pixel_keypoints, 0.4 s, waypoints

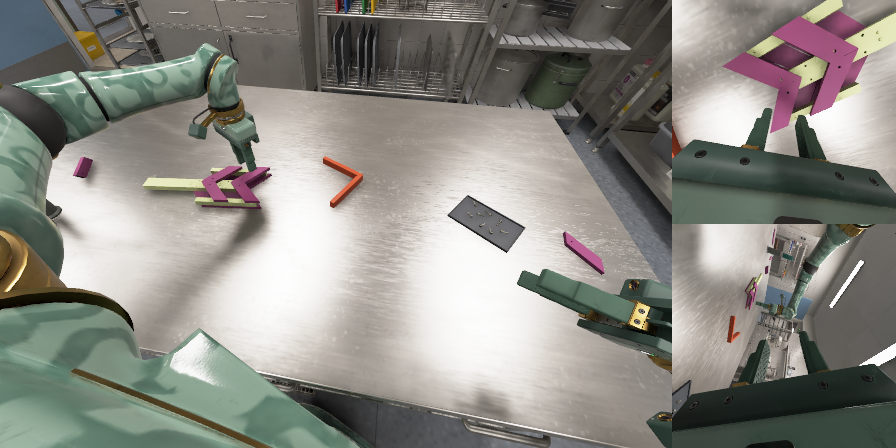R 238 67 299, -86 -40 32, -26 -20 -95, 42. L -226 -155 649, 1 62 79, -73 -54 43, 34. Base. Head 31 52. Camera 485, 0 -62 -79

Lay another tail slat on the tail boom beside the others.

R832668500 L394338496404398497416412496 E499500
